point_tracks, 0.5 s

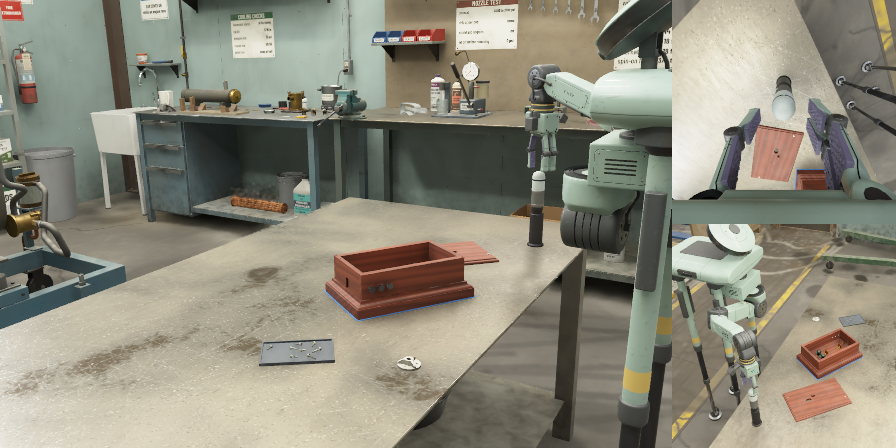R 590 -175 1863, 3 96 27, 38 24 -89, 60. Base. Camera 1359, -3 -96 -27
0: (540.9, 121.0, 1.830)
1: (529.8, 160.5, 1.898)
2: (548.0, 164.7, 1.827)
base: (0.000, 0.000, 0.000)

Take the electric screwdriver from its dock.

0: (539.5, 144.0, 1.848)
1: (528.5, 182.4, 1.916)
2: (546.5, 187.4, 1.845)
